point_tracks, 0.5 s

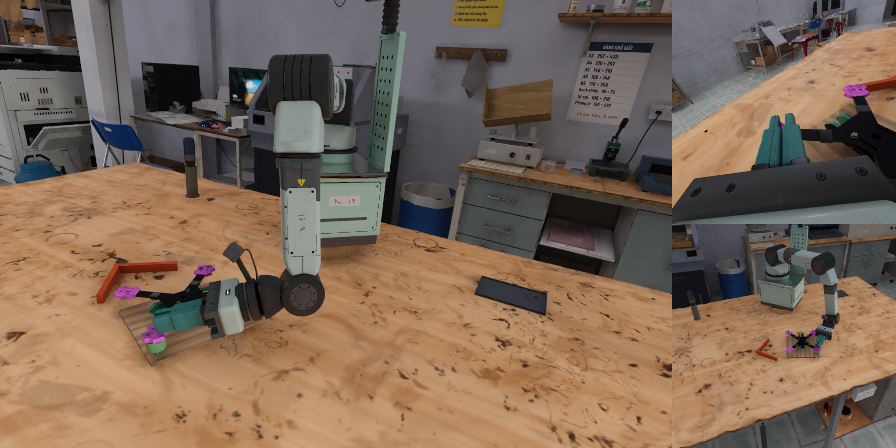R -274 154 624, -97 21 -14, -21 -37 91, 6. Camera 1220, 7 -93 -37
0: (238.4, 302.1, 0.640)
1: (161.2, 324.7, 0.612)
2: (164.4, 315.0, 0.635)

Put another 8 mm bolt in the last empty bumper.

0: (238.4, 302.2, 0.640)
1: (160.3, 327.8, 0.605)
2: (165.2, 312.4, 0.642)
